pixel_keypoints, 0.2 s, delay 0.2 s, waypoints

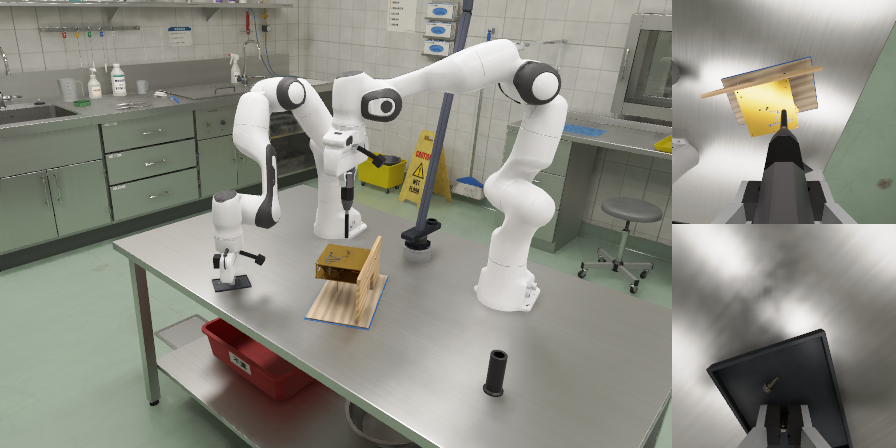R -330 175 1738, 1 93 36, 3 36 -93, 5. L 31 -122 1496, -1 92 39, -47 34 -82, 33. Camera 858, 3 -92 -39

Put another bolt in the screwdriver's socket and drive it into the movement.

R393529500396579498395582503 L511368499509433509511431491
